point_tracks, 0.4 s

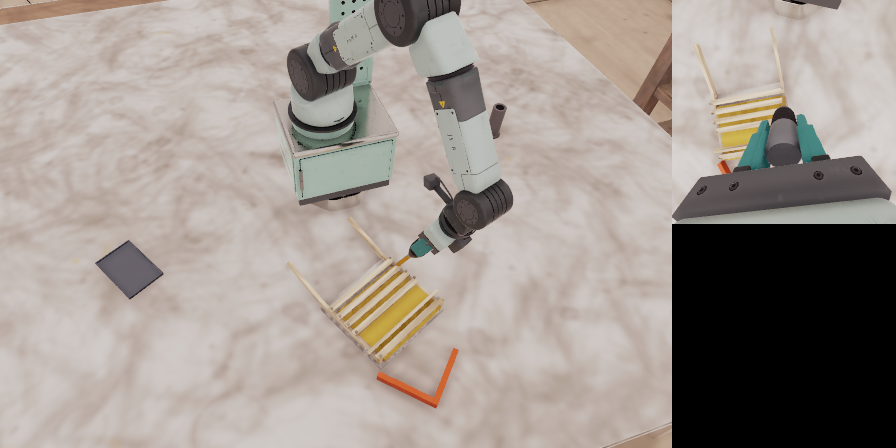R 185 40 1022, -26 34 90, 73 -54 42, 36. Camera 1010, 0 -62 -78
0: (452.4, 222.7, 0.913)
1: (415.7, 250.1, 1.010)
2: (433.5, 235.0, 1.033)

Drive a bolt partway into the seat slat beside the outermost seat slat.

0: (443.7, 206.0, 0.906)
1: (419.4, 237.4, 1.006)
2: (425.9, 232.0, 1.015)
